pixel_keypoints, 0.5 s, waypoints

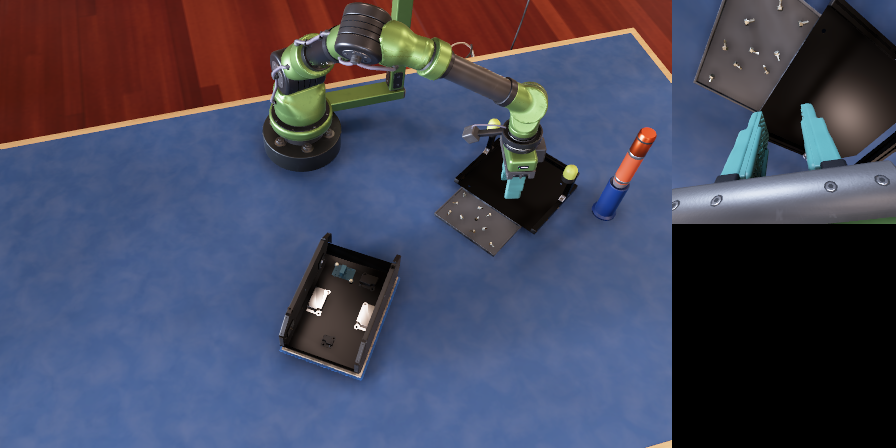R 339 -78 1269, 9 57 82, 0 -82 57, 35. Camera 1086, 0 -57 -82

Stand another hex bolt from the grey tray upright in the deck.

R652402532643475531638446528
